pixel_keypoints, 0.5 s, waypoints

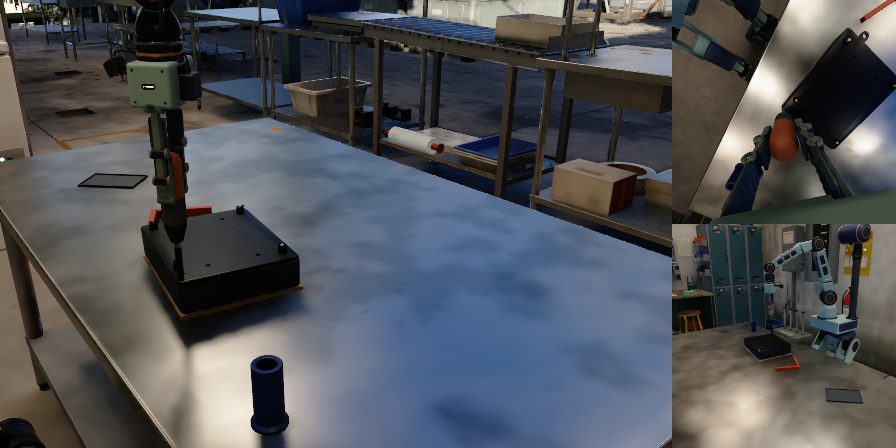R -243 -59 947, -1 92 38, 14 -38 92, 37. Base. Camera 532, -1 -92 -38

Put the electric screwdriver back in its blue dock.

R328316498333439515338433481 B500500500
